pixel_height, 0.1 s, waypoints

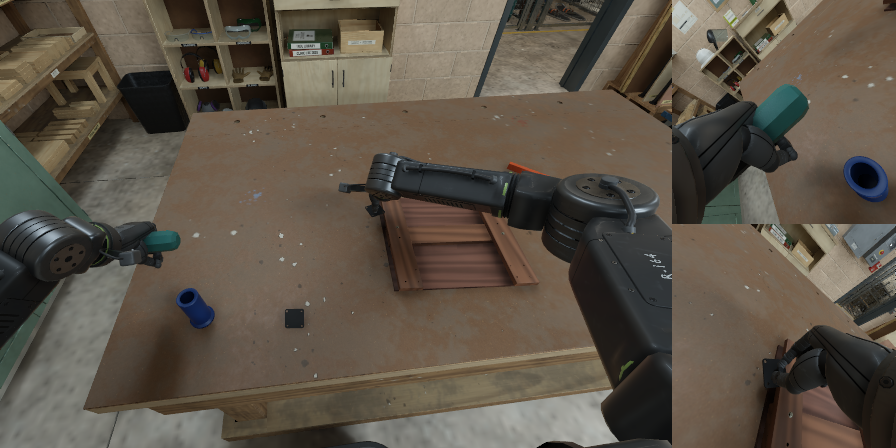R 97 531 516, 0 100 0, 19 0 98, 0, tips 13 31 103, 14 49 104, 5 37 56, -8 35 50, -18 34 45. L -327 471 321, 9 100 1, 0 1 -100, 0, tips 13 -38 98, 18 -22 94, 5 -35 65, -8 -31 63, -19 -31 61. Base. Camera 596, 0 76 65, 100 0 0

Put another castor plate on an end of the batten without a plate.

R395199067500526500500t499502499i501497499m500500500r500500500l500500500 L159257127500499500500t510486495i504518481m500498498r500498492l501498489 B500501500
